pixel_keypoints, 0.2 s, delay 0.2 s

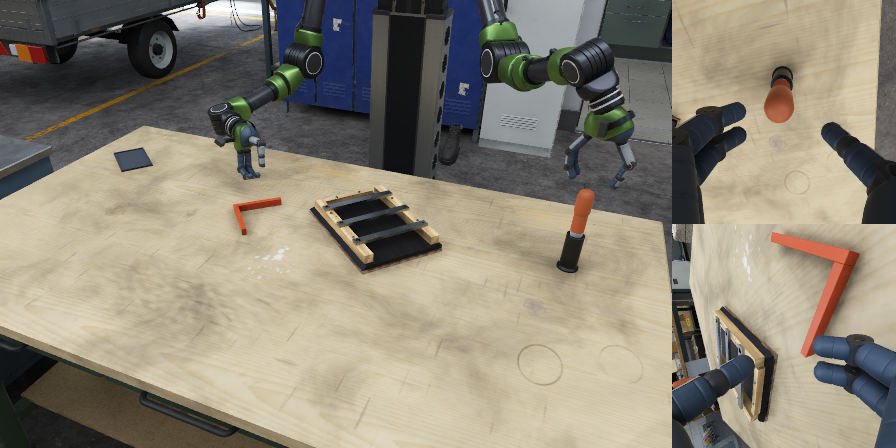R -210 -140 1496, 40 88 -25, -47 43 77, 44, tips 0 -31 130, 12 30 131, -12 30 131. L 541 -100 1147, 0 84 54, 76 35 -55, 64, tips 0 41 145, 12 -40 147, -12 -40 147. Base. Camera 764, 0 -85 -53

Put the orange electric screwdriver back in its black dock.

done
